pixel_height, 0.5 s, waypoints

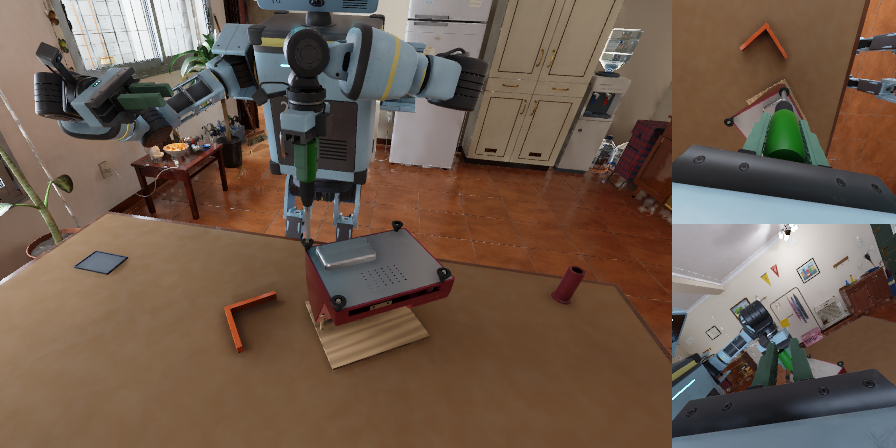R -288 128 568, 97 -10 -21, -17 34 -93, 18. L -48 268 598, 0 100 -1, 36 1 93, 38. Base. Camera 649, 2 55 83, 100 -3 0

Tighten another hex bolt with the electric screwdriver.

R159094521 L307168382500500500462
